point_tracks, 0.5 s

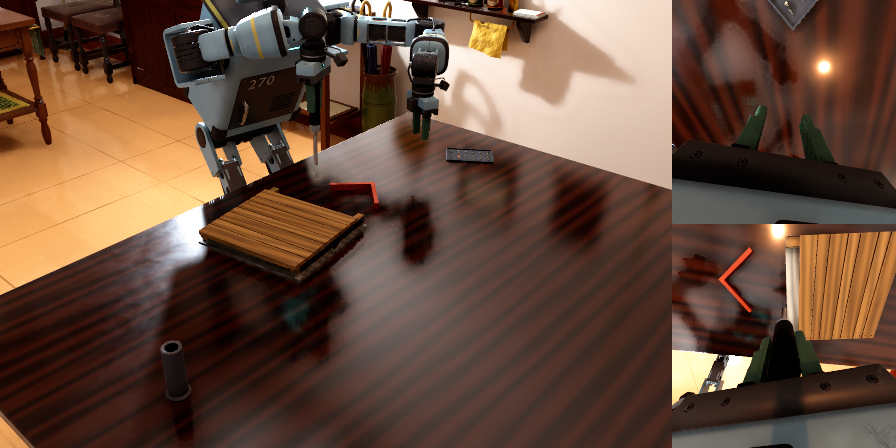R -55 -306 1766, 0 87 49, -38 46 -81, 30. L 256 -277 2079, 0 87 50, 39 46 -80, 44. Base. Camera 920, 0 -87 -50
0: (312.7, 58.2, 1.707)
1: (317.3, 101.2, 1.786)
2: (309.6, 107.3, 1.746)
10: (422.0, 93.8, 2.019)
11: (424.7, 135.6, 2.054)
12: (414.5, 128.1, 2.105)
base: (0.000, 0.000, 0.000)

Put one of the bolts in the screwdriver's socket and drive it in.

0: (338.8, 52.7, 1.778)
1: (340.9, 96.1, 1.844)
2: (336.7, 98.2, 1.830)
10: (447.1, 100.6, 2.072)
11: (451.2, 139.2, 2.120)
12: (437.1, 135.7, 2.145)
